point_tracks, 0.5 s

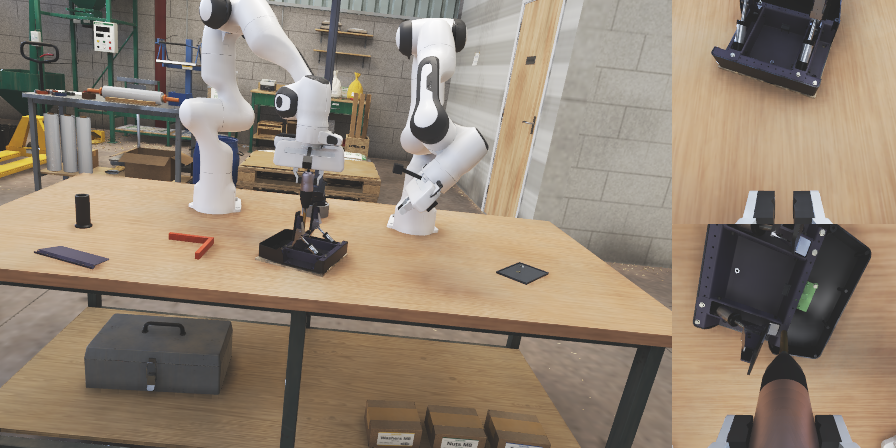R -81 -127 1425, -11 95 28, -99 -11 -1, 36. L 186 -43 1378, -72 66 23, 3 -30 95, 11. Camera 527, 10 -95 -30
0: (310.6, 137.1, 1.392)
1: (316.5, 180.0, 1.426)
2: (296.9, 177.8, 1.425)
10: (434.6, 178.3, 1.350)
11: (401.2, 206.2, 1.392)
12: (402.3, 209.1, 1.363)

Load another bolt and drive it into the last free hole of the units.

0: (310.5, 138.4, 1.393)
1: (314.7, 181.1, 1.427)
2: (298.4, 179.3, 1.426)
10: (434.6, 178.2, 1.350)
11: (401.2, 206.2, 1.392)
12: (402.3, 209.1, 1.363)
